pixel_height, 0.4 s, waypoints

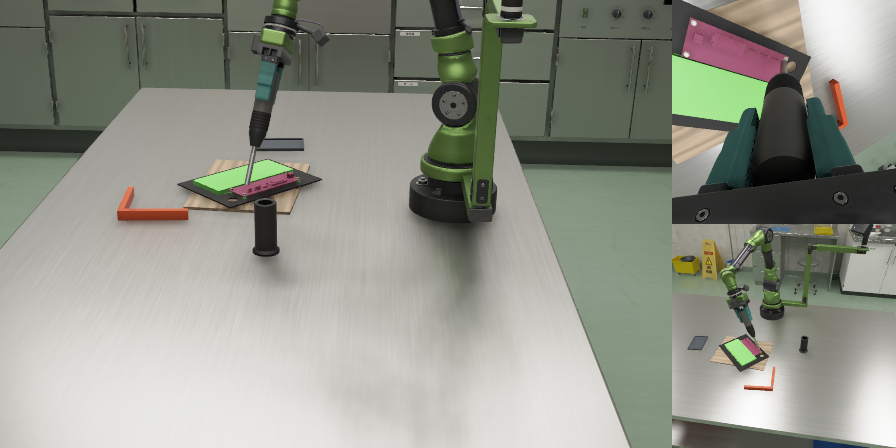R -132 513 1902, -21 91 -36, -15 -39 -91, 37. Camera 712, 0 38 92, 100 -1 0

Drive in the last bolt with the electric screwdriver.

R270078228523500487491
